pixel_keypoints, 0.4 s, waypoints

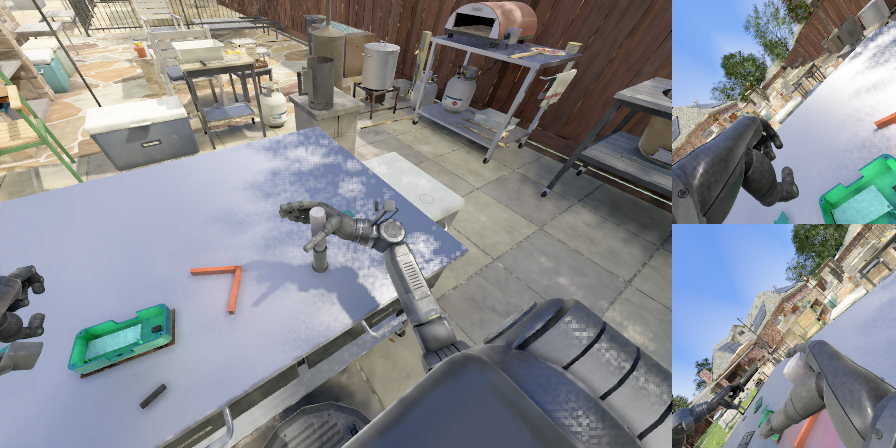R -89 6 551, -83 32 -45, -52 -73 45, 96, tips 15 -12 123, 21 106 124, 4 106 125, -12 107 122, -28 105 102. L -499 136 421, -28 32 91, 27 93 -25, 17, tips 17 -24 106, 17 -70 108, 6 -43 74, -10 -40 66, -22 -39 60. Base. Head -32 43. Camera 601, 3 -69 -72

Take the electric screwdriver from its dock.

R504479499469529506449479494t505513503i500475503m500488501r500496501l500500500 L138614500207636499208599502t500500500i500500500m500500500r500500500l500500500 B500500500
